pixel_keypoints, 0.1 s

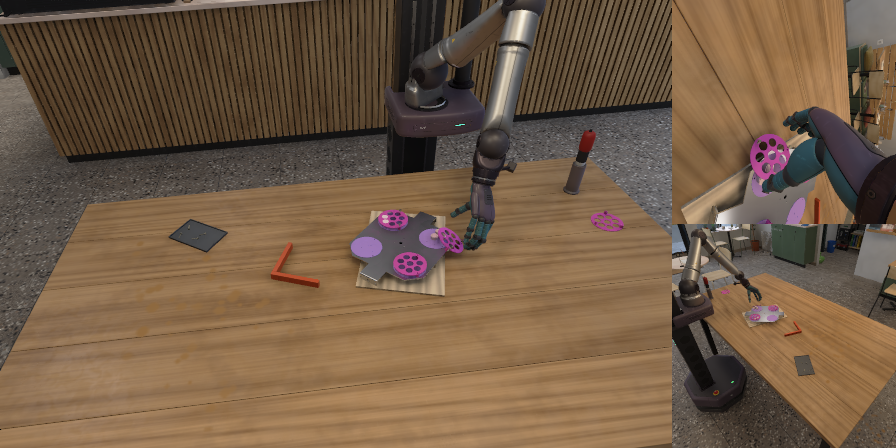R 343 15 1251, -48 60 64, 33 80 -51, 93, tips 15 -7 124, 21 101 126, 4 101 125, -12 101 121, -27 99 105. Base. Camera 877, -4 -78 -62

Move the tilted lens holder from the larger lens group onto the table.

R653471508612486510632540504t500499500m500500500r500500500l500502499 B500500500
